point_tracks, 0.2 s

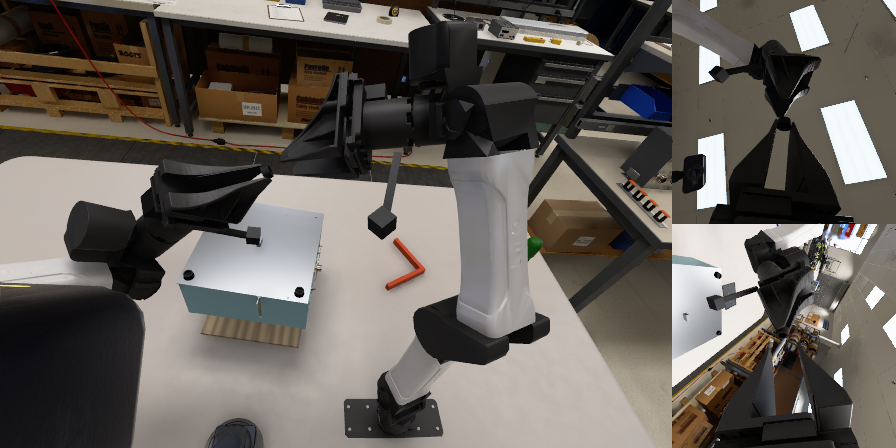R -51 -76 418, -96 1 27, -27 -29 -92, 34. L -98 -61 431, 78 -47 -42, -33 -87 36, 18. Camera 1497, 12 -70 -71
0: (390.6, 156.1, 0.385)
1: (302.2, 172.2, 0.443)
2: (285.8, 152.3, 0.393)
10: (203.1, 219.8, 0.481)
11: (255.8, 164.0, 0.437)
12: (263.3, 188.2, 0.424)

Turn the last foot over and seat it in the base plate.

10: (206.3, 221.3, 0.478)
11: (257.8, 165.2, 0.431)
12: (264.4, 188.1, 0.418)
